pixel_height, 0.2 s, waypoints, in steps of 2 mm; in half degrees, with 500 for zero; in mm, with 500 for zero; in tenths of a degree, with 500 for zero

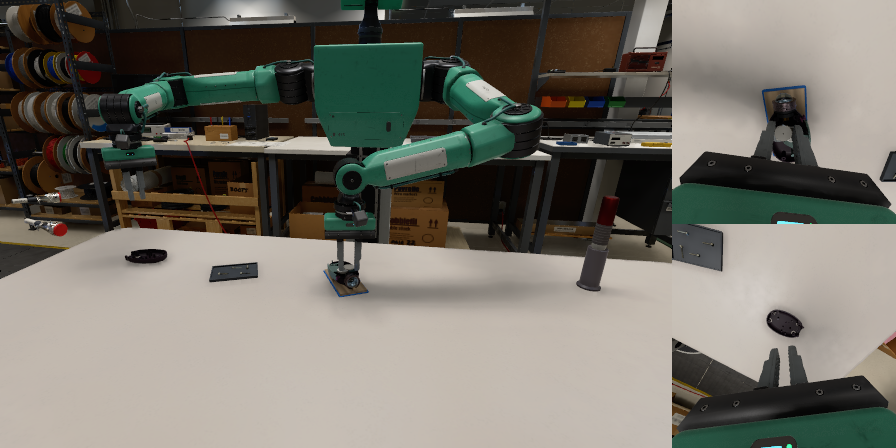R -511 228 888, 0 100 0, -82 0 -58, 14. L 31 360 753, 0 100 0, -100 0 -2, 25. Base. Camera 1170, 0 33 95, 100 0 0

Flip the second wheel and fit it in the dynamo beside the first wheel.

R136194471 L348265404500500500475 B500500500
